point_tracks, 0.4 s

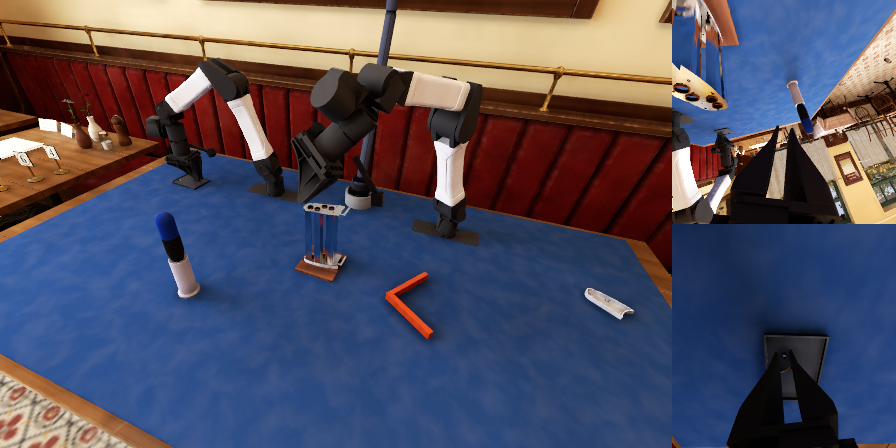R -511 -173 1136, -3 82 58, -19 56 -80, 15. L -61 -51 600, -73 55 41, -40 15 -91, 14. Camera 560, 4 -81 -58
0: (190.5, 145.7, 1.067)
1: (200.9, 174.6, 1.150)
2: (195.7, 178.7, 1.122)
10: (349.6, 158.5, 0.551)
11: (299.9, 198.0, 0.585)
12: (308.4, 196.8, 0.616)

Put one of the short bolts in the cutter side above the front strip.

0: (190.7, 147.3, 1.070)
1: (200.9, 176.1, 1.153)
2: (195.0, 180.1, 1.126)
10: (349.7, 158.5, 0.551)
11: (300.1, 198.1, 0.585)
12: (308.5, 196.9, 0.616)
